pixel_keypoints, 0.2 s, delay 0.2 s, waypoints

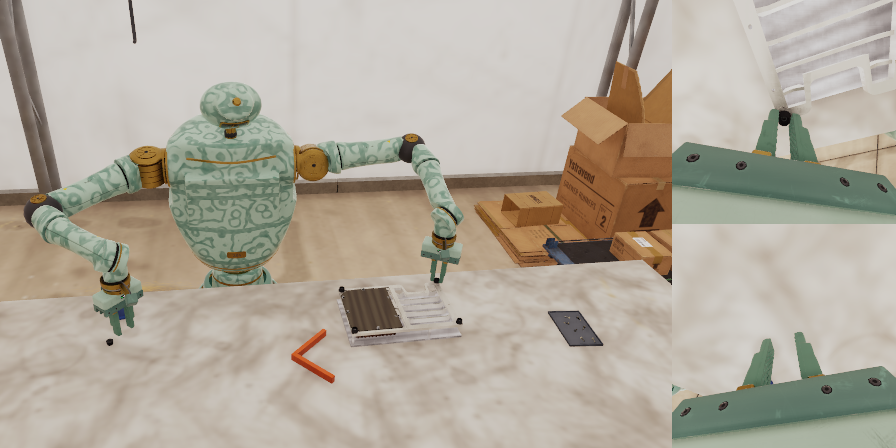R -541 261 1430, -4 87 48, -56 38 -74, 28. L 303 160 1679, -5 87 49, -94 -21 28, 15. Base. Camera 1013, 4 -87 -49

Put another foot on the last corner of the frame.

R266604508281653508265667508 L605527500597577498603579501 B500499500
